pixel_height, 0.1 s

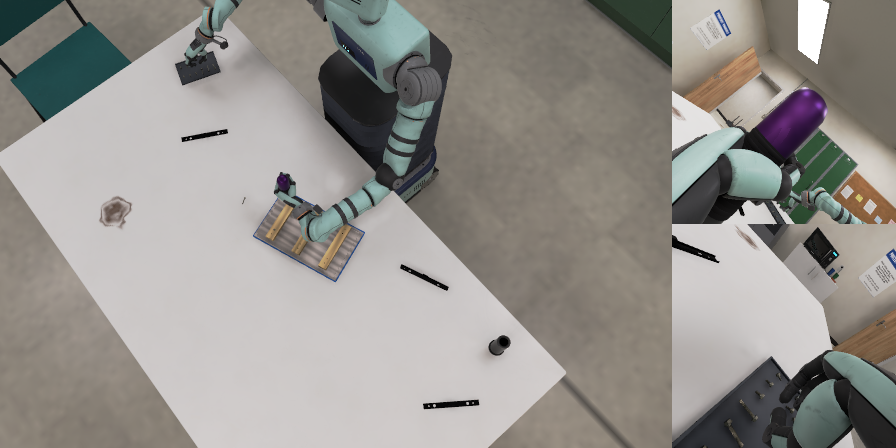R -587 1877 1313, -6 100 -3, -88 -7 -46, 2, tips 15 29 90, 15 50 92, 6 36 62. L -233 1715 803, 2 -22 97, 99 17 2, 0, tips 31 -52 87, 16 -28 63, 5 -27 62. Base. Camera 1909, -4 94 34, 100 5 0

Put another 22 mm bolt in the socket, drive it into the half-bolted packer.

R197064032t500500500i500500500m500500500 L284171190503500500500t498489493i501490478m500489486 B500500500
